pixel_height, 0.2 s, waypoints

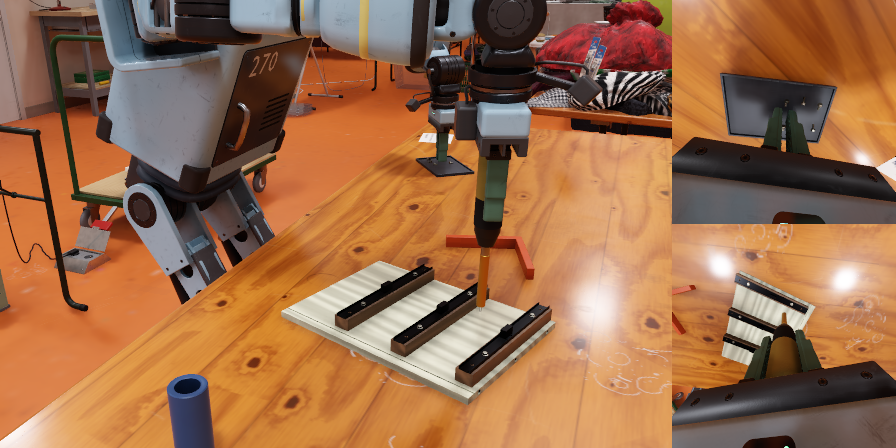R 171 252 692, 1 100 5, -9 5 -99, 32. L 254 443 1564, -1 100 0, -12 0 99, 7. Base. Camera 471, -1 37 93, 100 2 0

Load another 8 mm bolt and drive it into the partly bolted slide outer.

R484216212494495500468 L440155026500500500501 B500500500
